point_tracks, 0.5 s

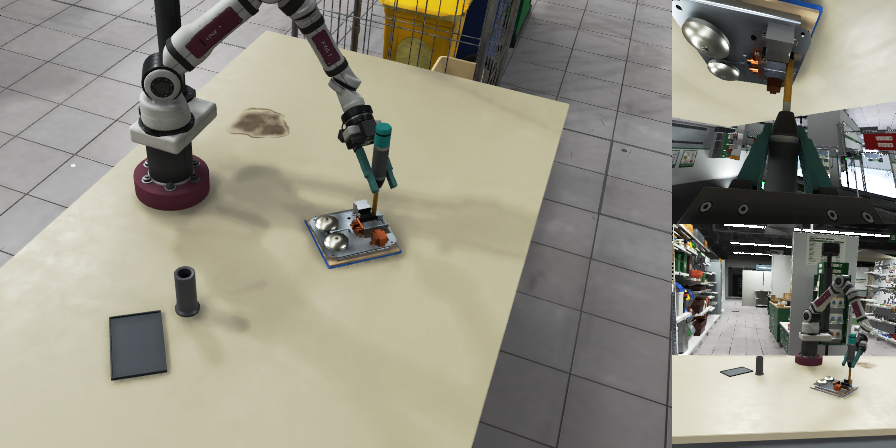R 100 -84 1559, 33 93 -18, 90 -25 37, 33. Camera 1820, 7 -76 -64
0: (363.0, 132.6, 1.581)
1: (371.3, 186.5, 1.549)
2: (393.0, 180.8, 1.569)

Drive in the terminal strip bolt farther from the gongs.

0: (362.9, 131.7, 1.580)
1: (377.9, 183.9, 1.555)
2: (386.2, 181.7, 1.562)
